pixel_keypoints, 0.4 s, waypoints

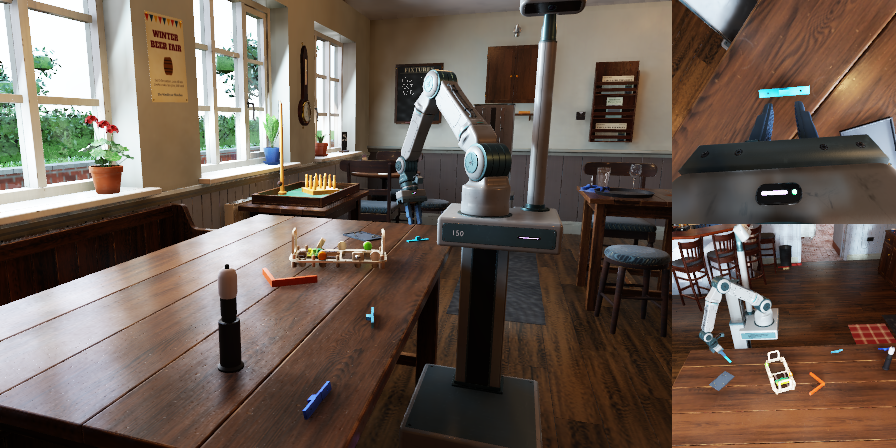R 307 -11 1977, 13 98 -13, -92 7 -39, 28. Base. Camera 444, 0 -98 -19

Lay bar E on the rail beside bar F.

R576470496 B500500500
